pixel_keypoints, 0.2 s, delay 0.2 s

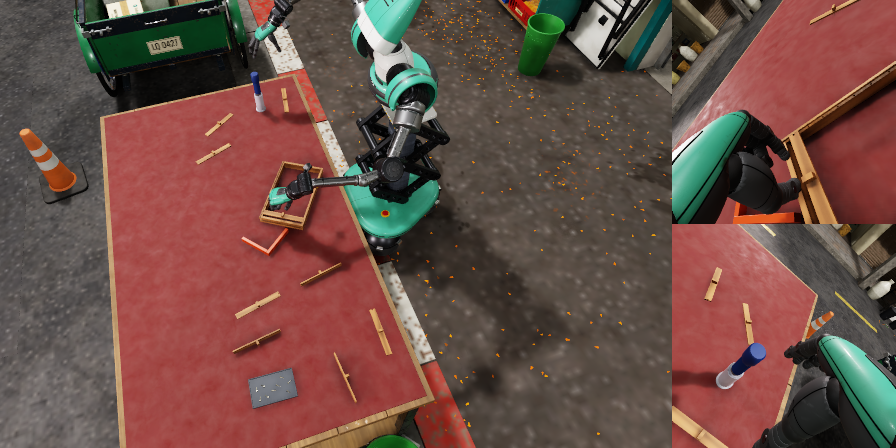R -309 -762 2107, 2 56 83, -95 27 -16, 96, tips 15 -12 123, 21 106 124, 4 106 125, -13 107 122, -28 104 102. L -215 -68 1852, -4 55 83, 97 22 -10, 13, tips 15 -27 124, 16 -66 125, 7 -43 75, -10 -40 66, -21 -39 59. Base. Camera 1579, -2 -56 -83

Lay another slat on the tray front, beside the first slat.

R426207500 L442438489450469489439465490t500501500i500499500m500500500r500500500l500500500 B500500500
